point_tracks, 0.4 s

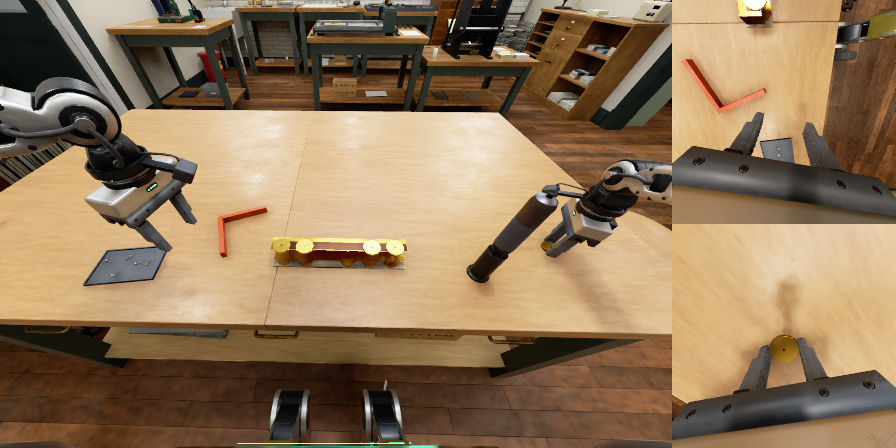R 547 55 566, 0 67 74, 46 -66 59, 38. L -293 12 411, 0 67 74, -26 72 -65, 56. Base. Head 0 48. Camera 469, 0 -67 -74
0: (592.0, 210.9, 0.476)
1: (553.0, 253.1, 0.548)
2: (550.4, 236.6, 0.583)
10: (131.4, 175.8, 0.322)
11: (159.7, 246.0, 0.387)
12: (189.5, 215.4, 0.435)
base: (0.000, 0.000, 0.000)
head: (-0.002, 0.838)

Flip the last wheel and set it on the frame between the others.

0: (594.8, 208.5, 0.471)
1: (554.1, 245.9, 0.554)
2: (553.2, 240.1, 0.566)
10: (131.4, 173.6, 0.319)
11: (163.1, 244.8, 0.384)
12: (191.4, 213.8, 0.433)
head: (0.000, 0.838)
